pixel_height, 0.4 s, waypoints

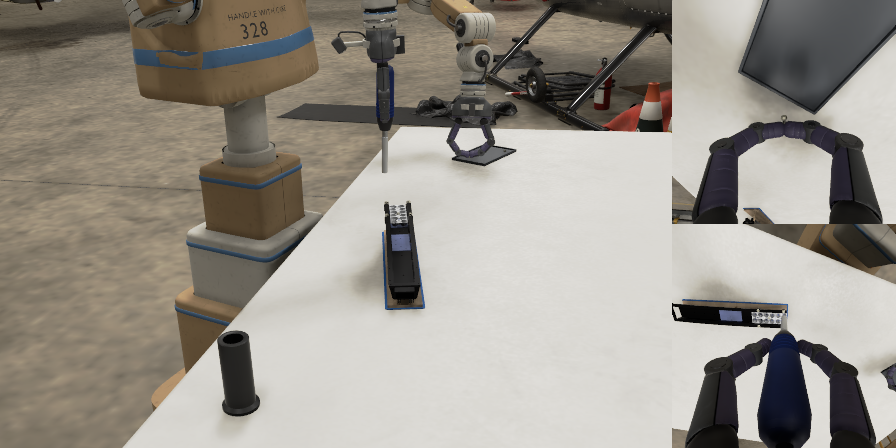R 70 316 1339, 1 100 0, 4 0 100, 26, tips 0 -21 146, 0 21 146. L 291 537 1736, -8 98 -19, 98 5 -17, 0, tips 0 7 129, 0 -6 130. Base. Camera 558, -2 37 93, 100 6 0

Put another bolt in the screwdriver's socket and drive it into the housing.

R383110243500500500485t500516494i500476490 L454162025489433527500t500499500i500504497 B500500500
